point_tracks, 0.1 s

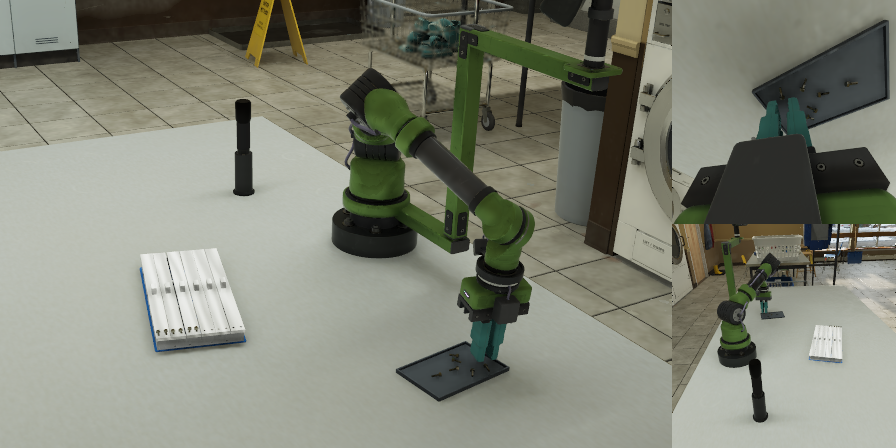R 227 192 1458, -8 87 48, -94 9 -33, 12. Camera 1538, 3 -92 -40
0: (496.2, 282.1, 1.401)
1: (492.9, 347.0, 1.463)
2: (474.2, 349.9, 1.453)

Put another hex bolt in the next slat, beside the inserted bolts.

0: (498.2, 268.8, 1.391)
1: (497.0, 336.4, 1.450)
2: (478.5, 339.8, 1.439)
